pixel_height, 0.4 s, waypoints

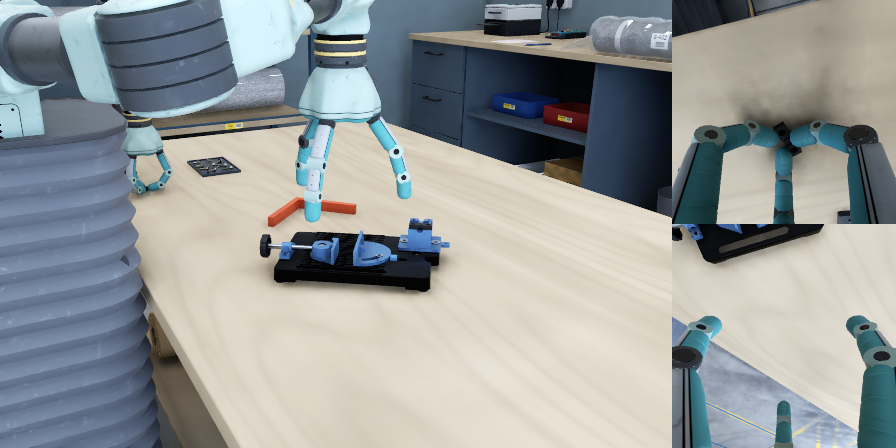R 3 239 776, -1 100 0, 60 1 -80, 141, tips 0 -78 147, 68 39 147, -68 39 147. L -427 438 1422, 0 100 -1, -72 0 69, 14, tips 0 16 132, 13 -8 132, -12 -7 132. Base. Camera 438, 0 34 94, 100 1 0

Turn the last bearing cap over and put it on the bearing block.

R335187199505503503469t500514500i485491499m516491499 L143174040500500500497t500499500i499501499m501502499 B500500500
